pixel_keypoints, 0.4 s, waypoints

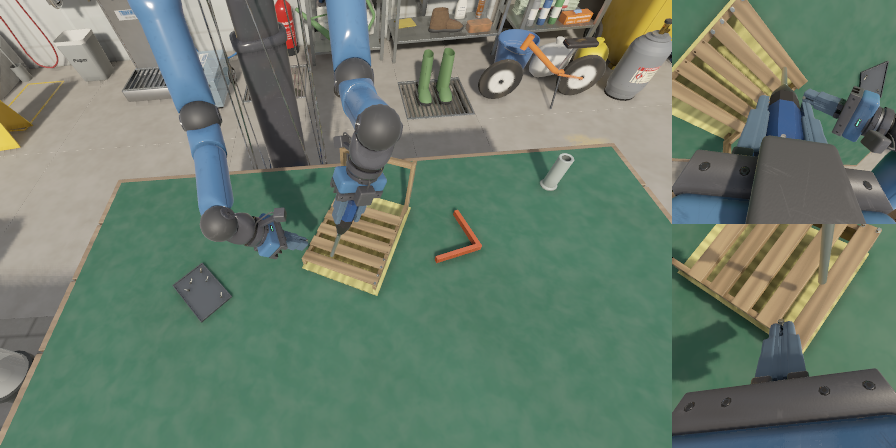R -90 49 836, 69 22 69, 32 76 -57, 2. L 23 -20 712, -22 63 74, -93 10 -35, 34. Base. Camera 802, -6 -58 -81

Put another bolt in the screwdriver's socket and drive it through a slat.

R402511568441516560444528556 L513399612479455573494459580 B500500500
